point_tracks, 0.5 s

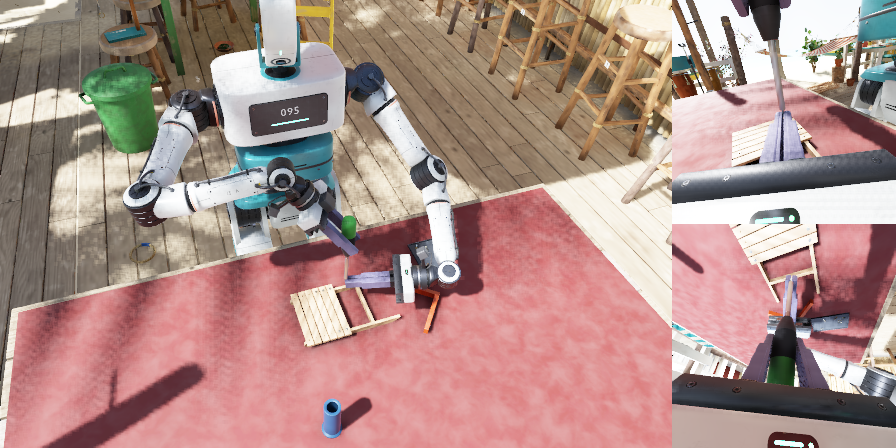R 41 47 1249, 62 60 50, 14 -71 69, 35. L 36 153 1361, -99 8 9, 1 -72 69, 2. Base. Camera 1186, 1 -69 -72
0: (320.5, 212.0, 1.189)
1: (350.5, 250.7, 1.230)
2: (353.0, 234.1, 1.268)
10: (393.9, 277.6, 1.349)
11: (348.7, 277.4, 1.368)
12: (348.7, 283.9, 1.353)
base: (0.000, 0.000, 0.000)

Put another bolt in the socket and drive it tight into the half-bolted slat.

0: (322.8, 206.3, 1.201)
1: (349.8, 245.5, 1.240)
2: (353.0, 239.9, 1.252)
10: (392.0, 268.6, 1.370)
11: (347.8, 276.9, 1.369)
12: (349.7, 282.9, 1.355)
